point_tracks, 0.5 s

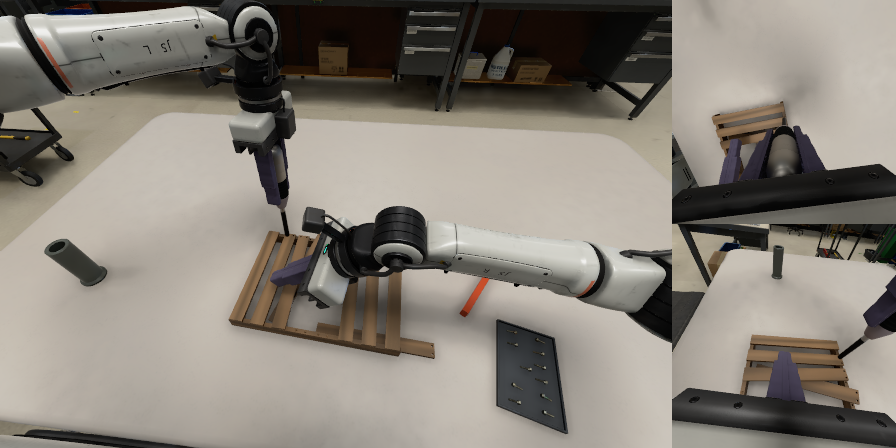R -102 99 496, -69 32 65, 27 -72 64, 0. L -112 -64 527, -1 69 72, 23 -70 67, 36. Base. Head 6 48. Camera 509, 0 -67 -74
0: (322.2, 262.5, 0.418)
1: (276.6, 281.9, 0.489)
2: (281.0, 272.6, 0.502)
10: (266.4, 132.1, 0.441)
11: (282.4, 181.3, 0.546)
12: (271.6, 199.1, 0.508)
base: (0.000, 0.000, 0.000)
head: (0.111, 0.838)

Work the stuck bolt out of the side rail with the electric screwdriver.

0: (294.7, 287.7, 0.390)
1: (253.0, 310.7, 0.460)
2: (257.4, 299.8, 0.473)
10: (266.5, 132.1, 0.441)
11: (278.5, 186.6, 0.534)
12: (275.1, 193.2, 0.520)
